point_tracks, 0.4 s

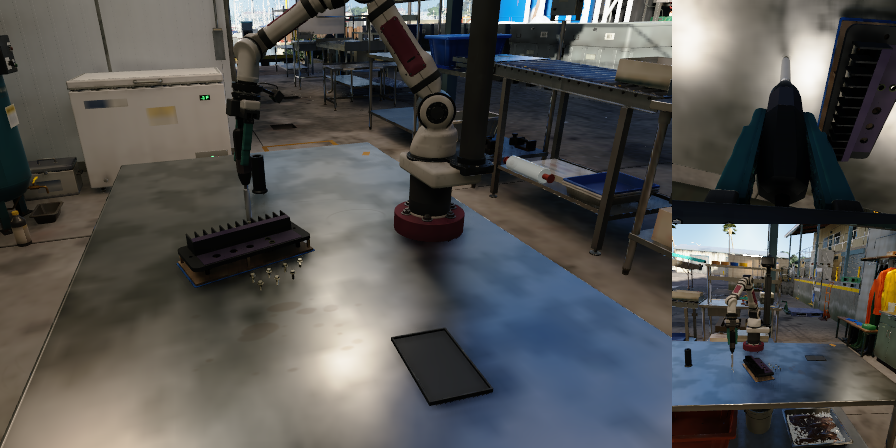R -225 -156 1117, -14 94 30, 53 33 -78, 33. Camera 480, -2 -92 -40
0: (244.6, 105.9, 1.080)
1: (236.4, 154.9, 1.137)
2: (244.6, 159.8, 1.096)

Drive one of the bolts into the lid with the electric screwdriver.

0: (244.6, 106.6, 1.081)
1: (238.9, 157.1, 1.125)
2: (242.0, 159.0, 1.109)
